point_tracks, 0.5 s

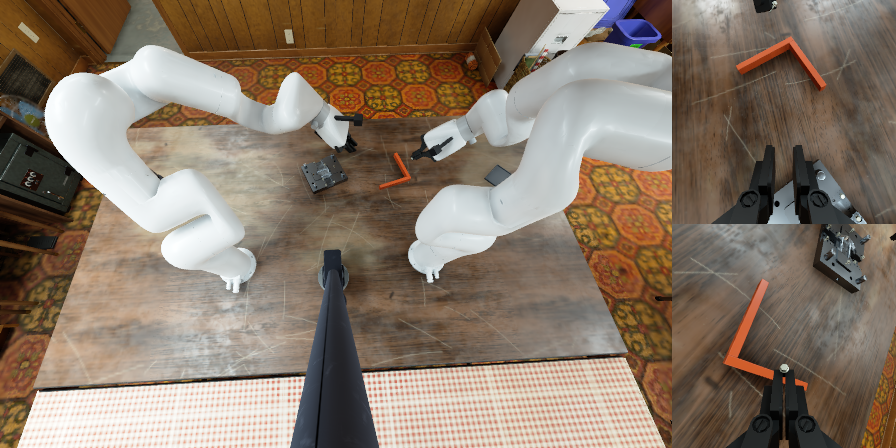R 299 -254 815, -66 28 70, -56 -80 -21, 2. L 47 -276 779, 63 32 71, -17 95 -28, 15. Camera 782, 0 -36 -93
0: (451.0, 135.0, 0.731)
1: (418.7, 155.8, 0.817)
2: (415.8, 150.7, 0.812)
10: (326.1, 121.4, 0.694)
11: (347.9, 147.9, 0.775)
12: (349.4, 139.4, 0.784)

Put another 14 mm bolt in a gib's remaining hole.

0: (416.7, 131.5, 0.737)
1: (385.4, 151.3, 0.810)
2: (384.1, 146.3, 0.813)
10: (337.0, 119.0, 0.682)
11: (359.3, 143.8, 0.763)
12: (358.6, 135.6, 0.775)
